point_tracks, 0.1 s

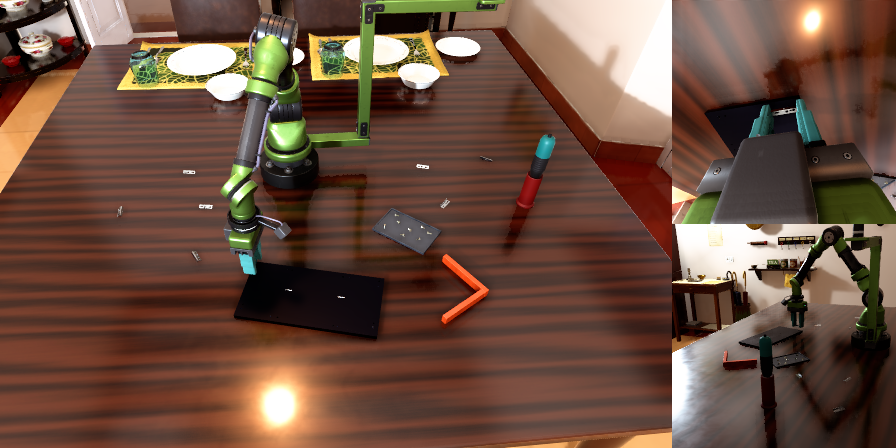R -191 86 1089, 0 71 70, 16 -69 70, 35. Camera 865, 0 -71 -70
0: (244.8, 223.5, 1.005)
1: (248.2, 269.7, 1.070)
2: (254.9, 251.8, 1.108)

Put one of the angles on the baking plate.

0: (246.5, 225.8, 1.011)
1: (250.8, 269.4, 1.081)
2: (255.9, 255.9, 1.110)
